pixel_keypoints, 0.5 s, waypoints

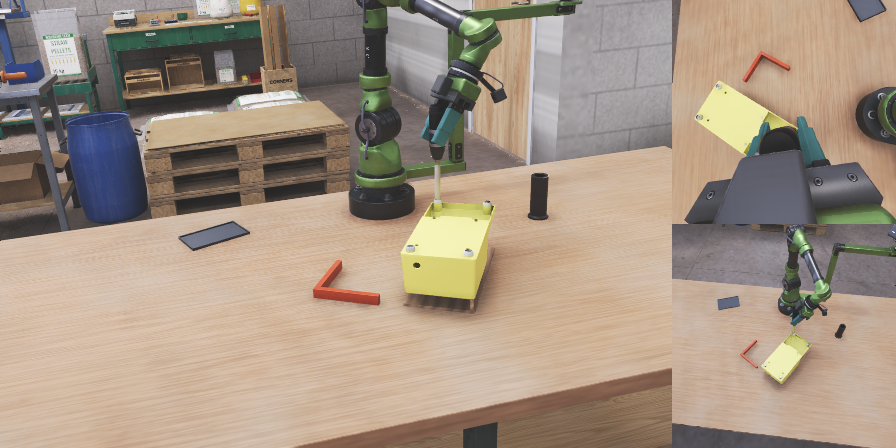R 198 -177 1311, -43 89 14, -35 -31 88, 37. Camera 604, -7 -92 -38

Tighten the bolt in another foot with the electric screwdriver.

R623290501599374514594371489
